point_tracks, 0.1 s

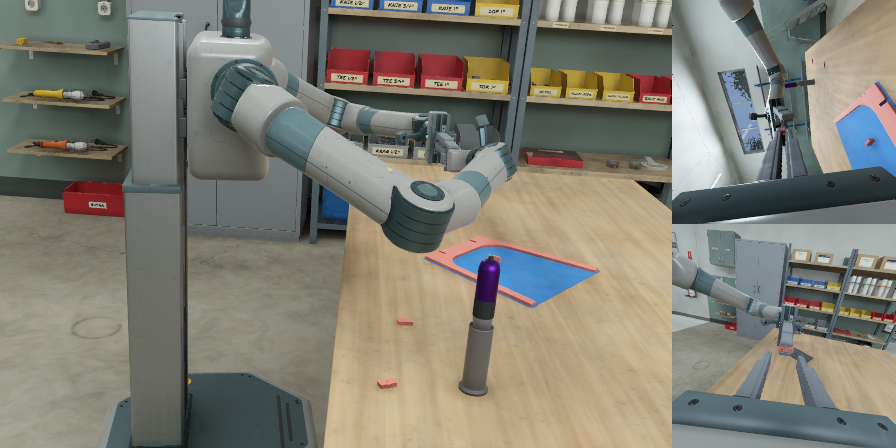R 282 -152 1721, -14 -12 98, 99 1 15, 46. L 278 -175 1756, 12 33 -94, -6 94 32, 7. Base. Camera 632, 6 -94 -33
0: (471.9, 160.1, 1.603)
1: (441.4, 157.8, 1.716)
2: (468.7, 158.5, 1.726)
10: (438.4, 138.7, 1.868)
11: (450.6, 155.4, 1.760)
12: (451.8, 144.2, 1.751)
base: (0.000, 0.000, 0.000)

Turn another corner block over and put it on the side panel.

0: (470.2, 165.3, 1.613)
1: (442.0, 153.4, 1.722)
2: (467.6, 154.0, 1.730)
10: (438.4, 138.7, 1.868)
11: (450.7, 153.9, 1.759)
12: (451.6, 145.6, 1.753)
